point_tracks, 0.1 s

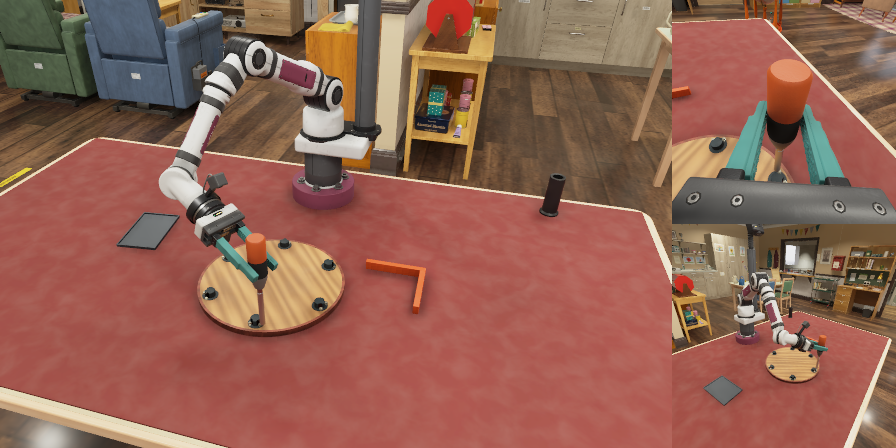R -130 78 925, 69 66 -31, -66 40 -63, 34. Camera 724, 1 -84 -54
0: (217.9, 222.9, 0.962)
1: (272.0, 260.9, 0.943)
2: (248.6, 275.0, 0.908)

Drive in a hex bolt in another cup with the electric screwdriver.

0: (217.8, 221.4, 0.960)
1: (269.9, 260.8, 0.938)
2: (250.7, 272.3, 0.910)
